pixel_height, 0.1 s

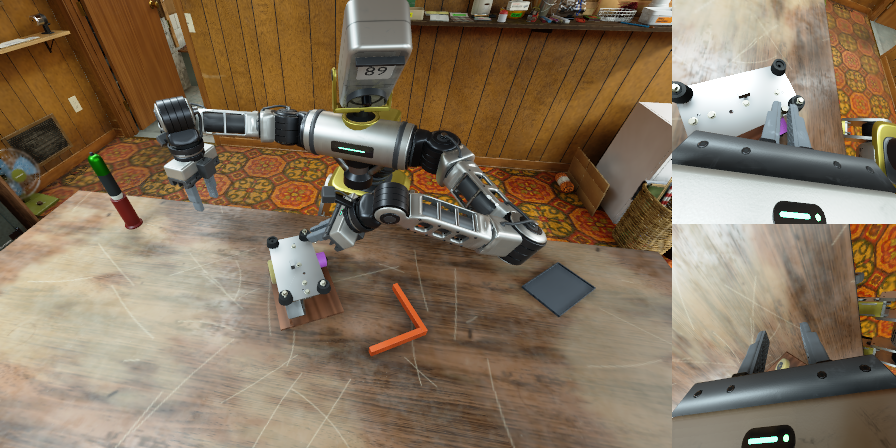R -315 462 588, 0 100 0, 35 0 94, 44. L -50 486 491, -70 65 29, 31 -10 95, 10. Base. Camera 635, 0 68 73, 100 1 0

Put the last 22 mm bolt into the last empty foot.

R205198172 L296231149503515508490 B500500500
